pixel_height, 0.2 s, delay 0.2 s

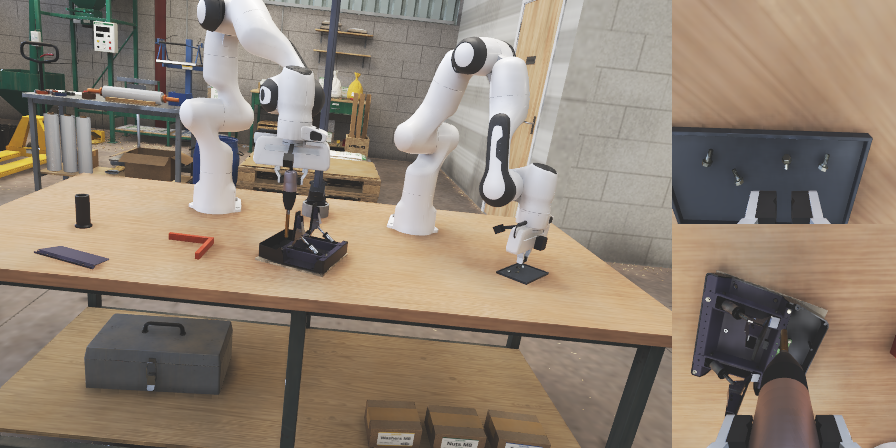R -91 292 1294, 0 100 -1, -100 0 3, 37. L 619 487 1400, -1 100 0, 70 1 71, 9. Camera 527, 3 30 95, 99 -10 0

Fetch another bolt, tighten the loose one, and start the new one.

R290178236500500500490 L522258039500500498501
